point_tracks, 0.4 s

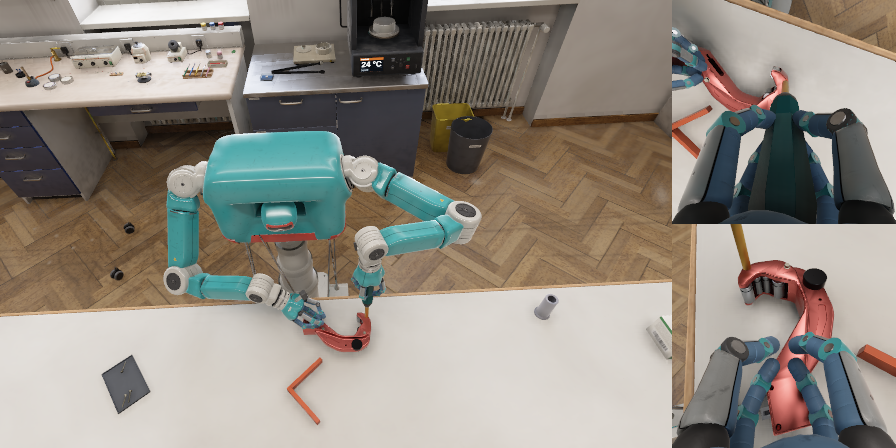R -52 301 1221, 82 50 27, -53 85 4, 16, tips 0 -15 123, 15 0 123, 0 14 123, -15 0 123. L 92 192 1128, 2 67 74, 44 -67 59, 23, tips 0 19 122, 18 0 122, 0 -17 122, -18 0 122. Base. Camera 1930, -4 -67 -74
0: (285.8, 301.6, 1.189)
1: (321.4, 314.1, 1.220)
2: (315.4, 323.6, 1.222)
3: (0.000, -0.015, 0.123)
4: (0.015, 0.000, 0.123)
5: (0.000, 0.014, 0.123)
6: (-0.015, 0.000, 0.123)
10: (368.6, 265.0, 1.039)
11: (369.6, 283.6, 1.141)
12: (363.9, 295.0, 1.116)
13: (0.000, 0.019, 0.122)
14: (0.018, 0.000, 0.122)
15: (0.000, -0.017, 0.122)
16: (-0.018, 0.000, 0.122)
base: (0.000, 0.000, 0.000)

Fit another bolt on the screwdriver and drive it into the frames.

0: (286.0, 302.8, 1.193)
1: (322.4, 313.8, 1.225)
2: (314.8, 325.8, 1.227)
5: (0.000, 0.024, 0.126)
6: (-0.016, 0.000, 0.123)
10: (369.2, 262.4, 1.030)
11: (369.2, 283.1, 1.128)
12: (365.4, 290.7, 1.112)
13: (0.001, 0.001, 0.112)
14: (-0.009, -0.001, 0.105)
15: (0.003, 0.008, 0.106)
16: (0.007, -0.002, 0.107)
